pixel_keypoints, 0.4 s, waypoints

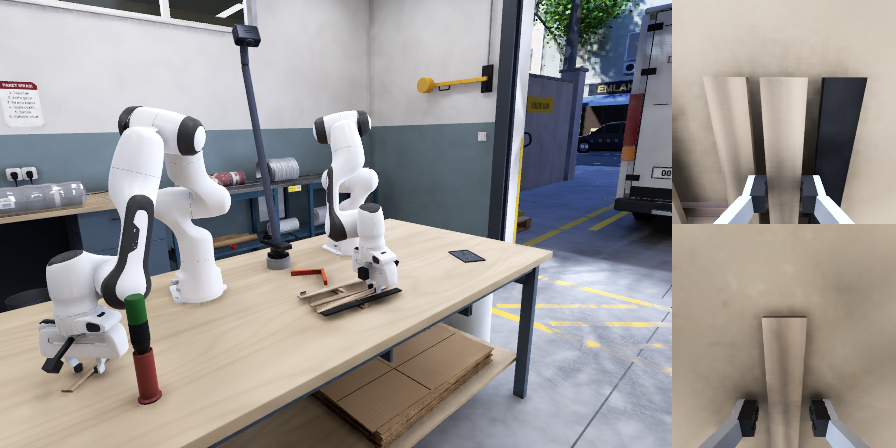R -599 346 939, 3 97 24, -100 1 8, 42. L 129 215 1322, 7 96 27, 56 18 -81, 26. Camera 1316, -3 -97 -23

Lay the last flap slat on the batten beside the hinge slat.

R244644501257712502249711499 L535543500539594508534592492
